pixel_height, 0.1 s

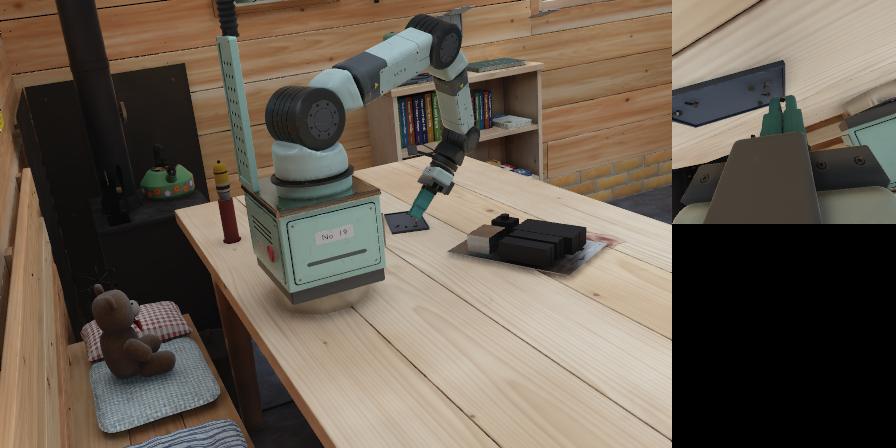R 135 578 1684, -59 76 -27, 21 -18 -96, 6. Camera 622, -4 33 94, 99 11 0

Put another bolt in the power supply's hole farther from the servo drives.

R424214048499520474494
